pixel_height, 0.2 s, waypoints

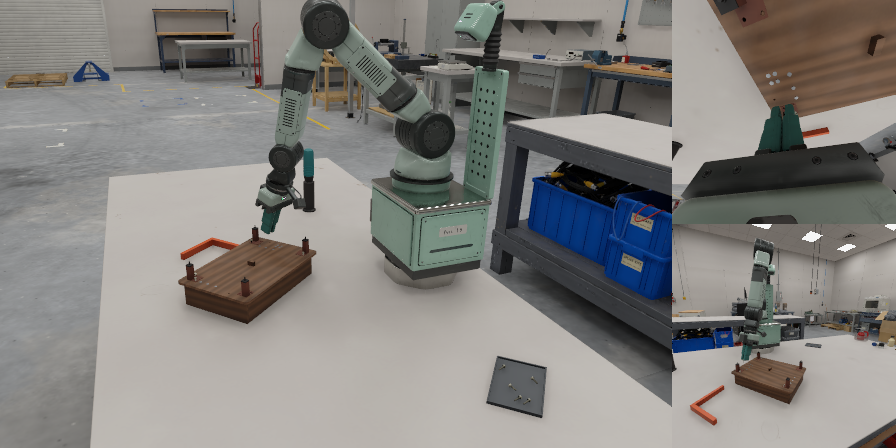R -179 542 1319, -26 95 18, -57 0 -82, 6. Camera 659, 0 37 93, 100 -1 0

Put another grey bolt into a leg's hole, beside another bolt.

R265229104501499500494
